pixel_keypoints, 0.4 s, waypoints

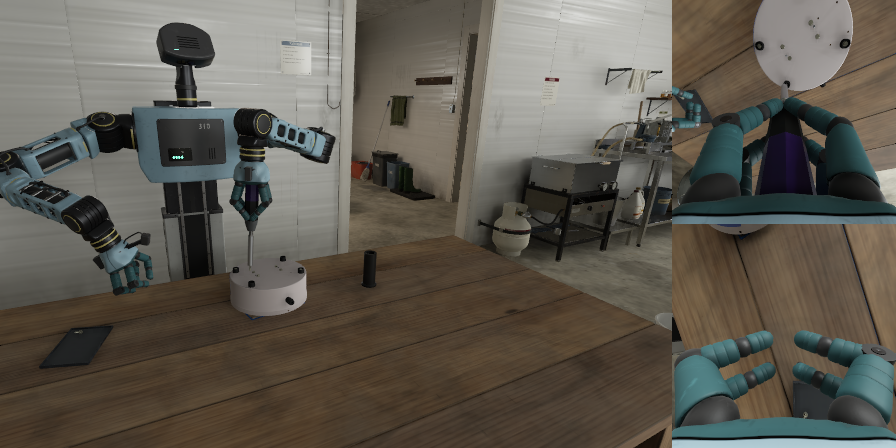R -472 158 979, 39 81 44, 14 42 -89, 18, tips 19 -17 110, 19 17 109, -19 16 109, -19 -17 109. L -210 -23 981, -8 96 26, 100 7 2, 0, tips 20 8 128, 19 -9 129, -19 -6 128, -19 8 129. Base. Camera 1320, 2 -95 -30

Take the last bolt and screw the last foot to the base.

R248559492276616483264632474t500499500i500502500m500502500r500498500 L409426487414498493409498492t499489494i500521488m500519489r500479488 B500500500
